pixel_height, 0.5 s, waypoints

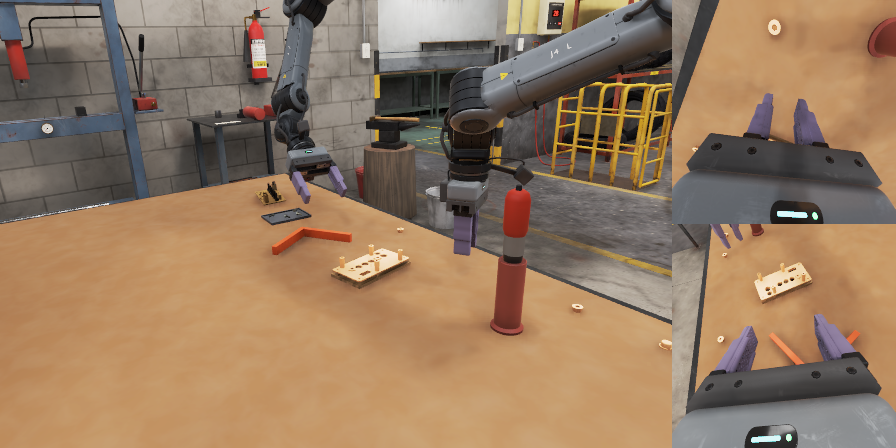R -39 287 1024, 38 57 -73, -89 0 -46, 80. L 219 327 787, 0 100 0, -49 0 -87, 32. Base. Camera 400, -1 33 94, 100 4 0

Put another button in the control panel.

R324192114501501501500 L514254053500498500500 B500500500
